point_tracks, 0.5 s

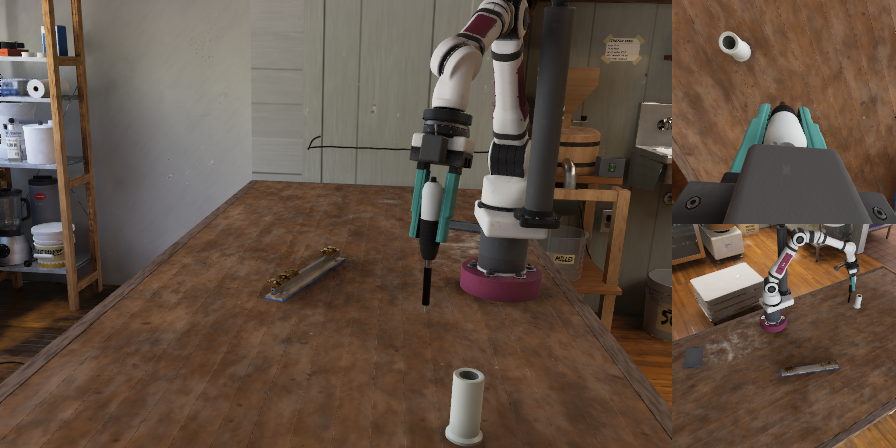R 134 11 892, -15 99 5, -84 -16 52, 30. Camera 470, 2 -97 -25
0: (441.4, 148.0, 0.886)
1: (444.2, 233.8, 0.879)
2: (412.2, 228.1, 0.905)

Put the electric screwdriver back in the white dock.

0: (473.5, 164.7, 0.782)
1: (479.2, 261.2, 0.778)
2: (447.3, 257.3, 0.791)
